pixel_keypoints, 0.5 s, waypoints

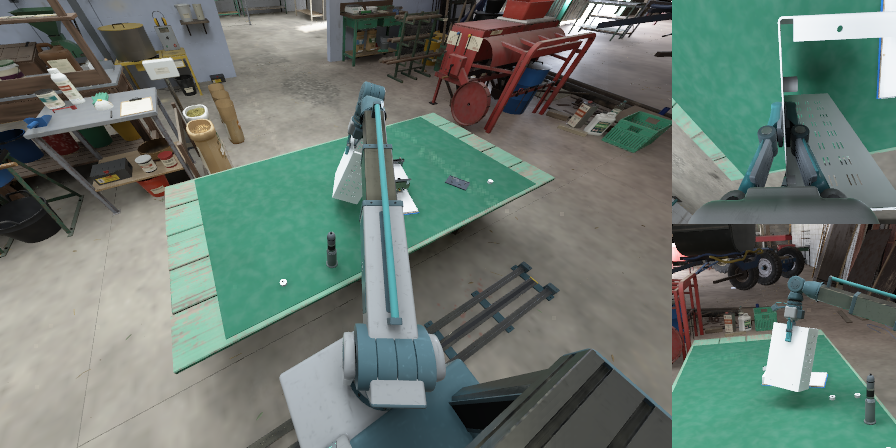R 53 -301 921, -28 53 80, 96 23 18, 0. Base. Head -28 50. Camera 806, 0 -65 -76

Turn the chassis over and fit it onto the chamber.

R559365472534381473535385474
